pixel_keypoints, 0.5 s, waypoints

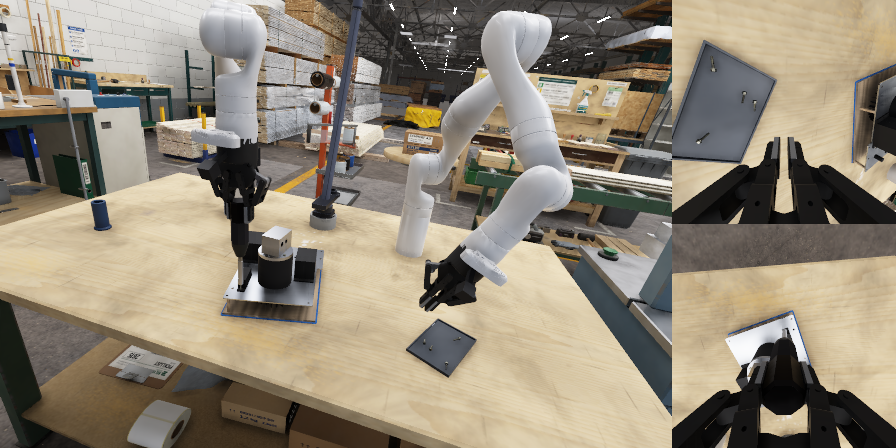R -195 -30 672, -9 91 40, -93 -22 29, 34. L 204 164 718, -52 73 45, -81 -58 0, 8. Camera 501, 10 -91 -39

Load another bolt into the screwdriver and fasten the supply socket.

R401387499413479501394473497 L633556498595617487607619508
